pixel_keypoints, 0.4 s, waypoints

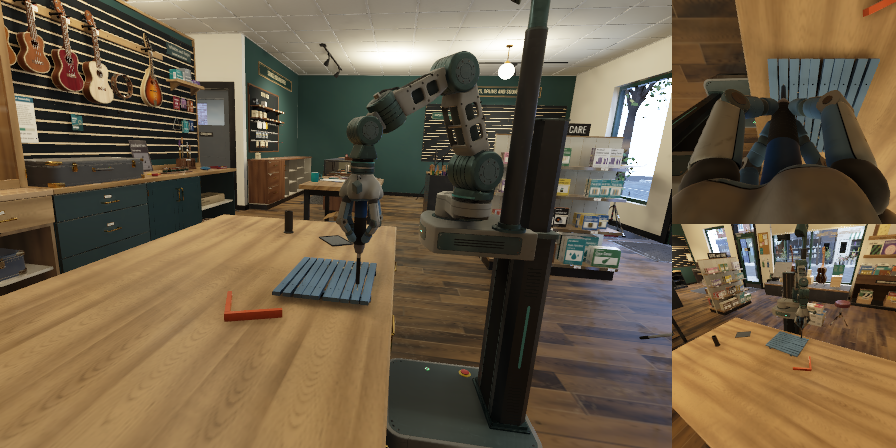R 60 29 914, -3 98 21, -57 -19 80, 25, tips 0 -23 156, 22 0 156, 0 21 156, -22 0 156. Base. Camera 398, 4 -98 -21

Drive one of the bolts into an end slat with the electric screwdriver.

R524448501526519507519516494t500514494i473500484m500475485r528501483 B500500500
